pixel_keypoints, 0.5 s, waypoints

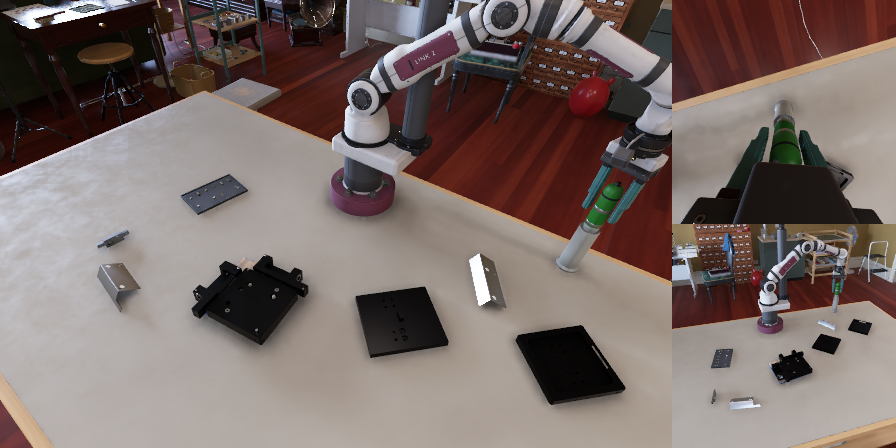R 520 -28 754, -1 73 68, 53 58 -62, 42. Camera 652, 1 -73 -68

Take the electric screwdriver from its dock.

R799391488761466473771475507
